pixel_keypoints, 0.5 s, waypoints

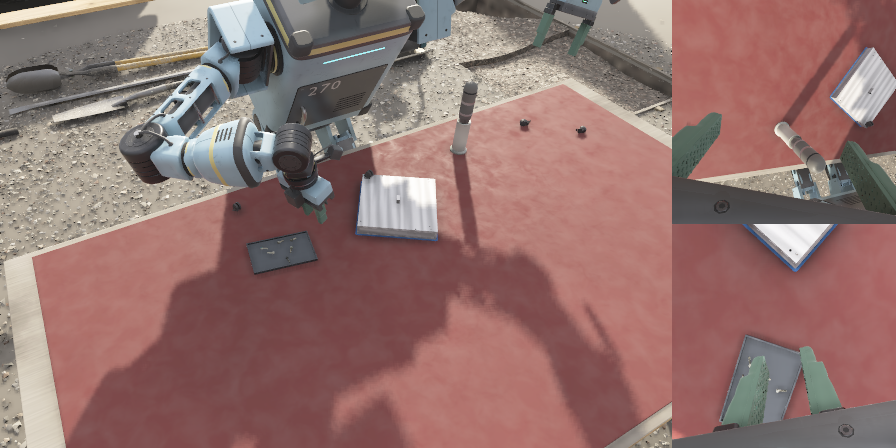R -46 -24 1155, 17 56 81, 75 46 -48, 30. L 527 -426 1267, -26 85 46, -89 -2 -46, 110. Base. Camera 909, 1 -72 -70

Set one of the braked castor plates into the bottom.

R466431500 L762170557722230544758254537
